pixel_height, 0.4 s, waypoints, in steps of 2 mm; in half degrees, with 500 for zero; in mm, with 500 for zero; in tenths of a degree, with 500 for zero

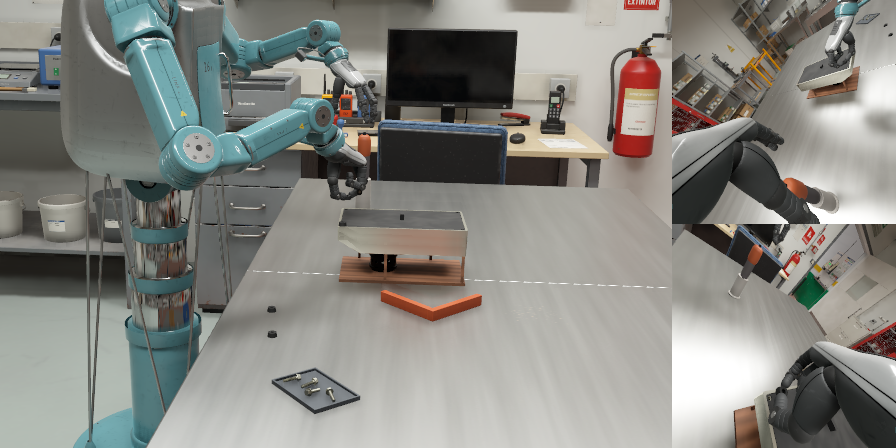R 33 432 1764, 4 100 3, 76 -5 65, 4, tips 17 33 107, 18 58 108, 7 45 63. L 40 310 2164, 0 100 0, -76 0 65, 96, tips 15 12 123, 21 -106 124, 4 -106 125. Base. Camera 1323, 0 26 96, 100 -2 0

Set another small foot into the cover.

R347208437500500500496t500504497i501493496m500499500 L349115506 B500500500
